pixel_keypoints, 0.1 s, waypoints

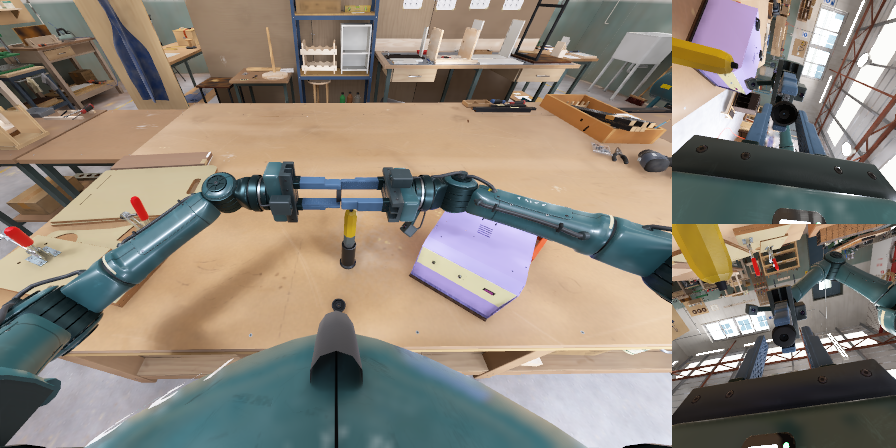R 21 -58 429, -100 0 0, 0 72 -69, 49. L -3 -57 427, 100 1 1, 1 -70 -72, 34. Base. Head 0 46. Camera 556, 0 -69 -72

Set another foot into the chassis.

R568453498505437498507471498 L435453496497438503497468494 B500500500 E500499
